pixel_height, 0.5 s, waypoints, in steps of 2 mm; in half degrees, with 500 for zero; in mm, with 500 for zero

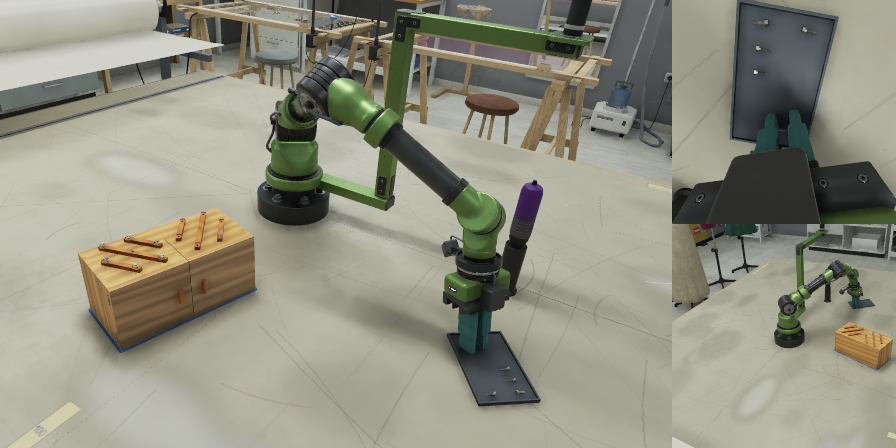R 262 570 619, 10 98 -18, -89 0 -46, 14. Camera 1348, 3 51 86, 100 -6 0

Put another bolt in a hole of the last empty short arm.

R474334394503504502515
